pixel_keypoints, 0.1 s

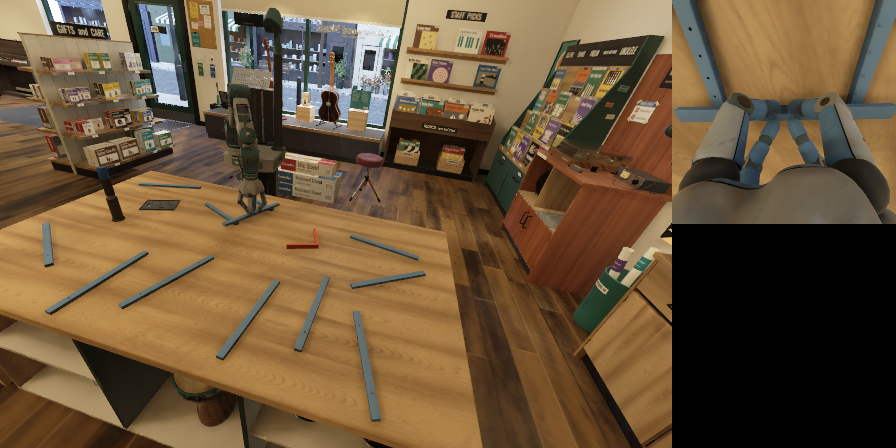R -392 -66 1318, -10 86 51, 99 4 13, 21, tips 0 -19 157, 20 0 157, 0 21 157, -22 0 158. Base. Camera 695, 10 -85 -51

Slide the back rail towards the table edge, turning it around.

R414443500412477502418478498t500520488i471500482m500470482r532500481 B500500500
